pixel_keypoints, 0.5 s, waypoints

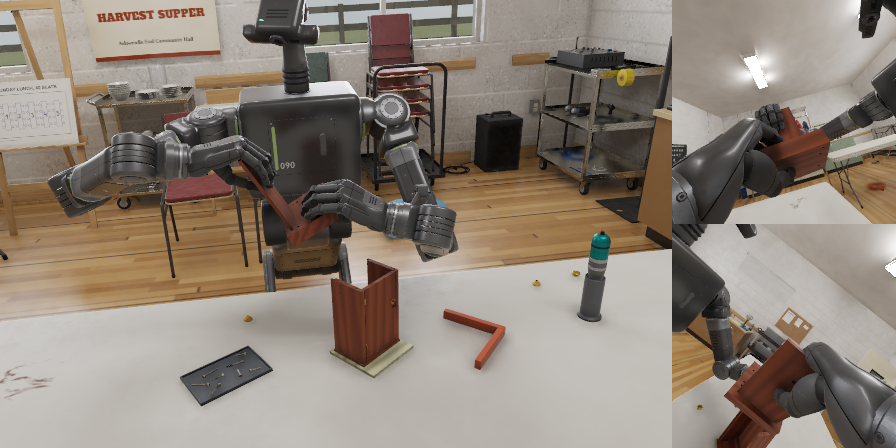R -133 -77 957, 67 57 47, 68 -73 -7, 5, tips 14 36 123, 19 57 124, 4 56 124, -13 54 122, -27 55 109. L -38 -23 992, -84 28 47, 51 71 48, 19, tips 16 -32 123, 20 -66 125, 5 -67 124, -13 -68 122, -28 -68 109. Base. Camera 654, -5 -92 -40

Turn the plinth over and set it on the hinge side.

R376371501418450501436421499t501488501i500510501m500512501r501514500l499516500 L534450499482487496475473503t502476491i500513496m500505498r500503499l501503500 B500501500
